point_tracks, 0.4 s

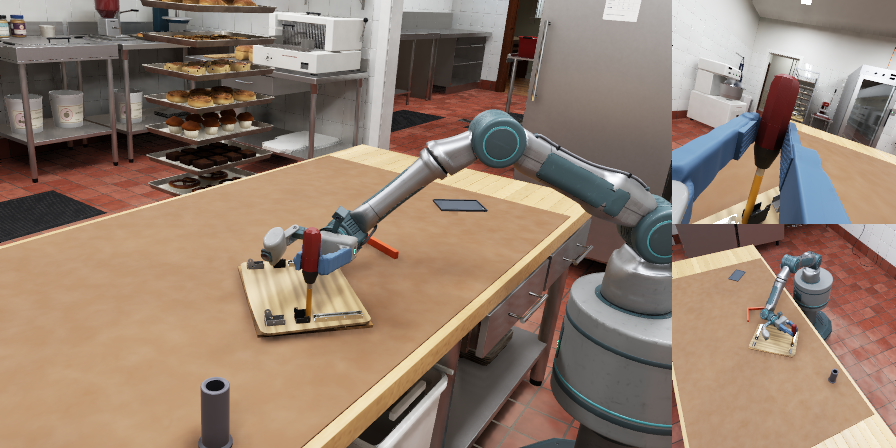R -60 68 1118, -34 20 -92, -94 -18 30, 30. Base. Camera 609, 7 -93 -36
0: (325.1, 244.7, 1.228)
1: (314.9, 262.8, 1.110)
2: (289.8, 257.3, 1.126)
base: (0.000, 0.000, 0.000)

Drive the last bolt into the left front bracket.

0: (324.5, 240.7, 1.215)
1: (306.2, 262.2, 1.104)
2: (296.0, 259.8, 1.110)
